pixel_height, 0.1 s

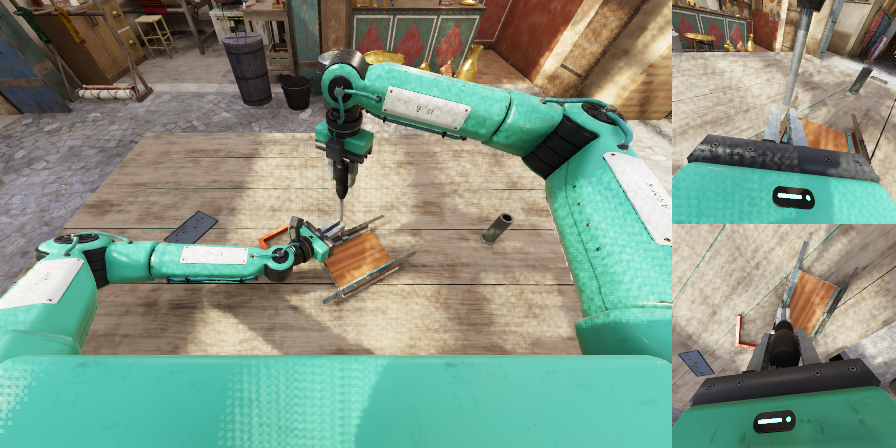R 16 368 423, 0 100 -1, 86 -1 -50, 38. L 8 541 413, 70 18 69, 71 -1 -71, 11. Base. Head 0 52. Camera 638, 0 79 61, 100 0 0

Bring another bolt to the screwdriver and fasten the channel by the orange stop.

R342176271500500500490 L333228099498500502500 B500500500 E500500
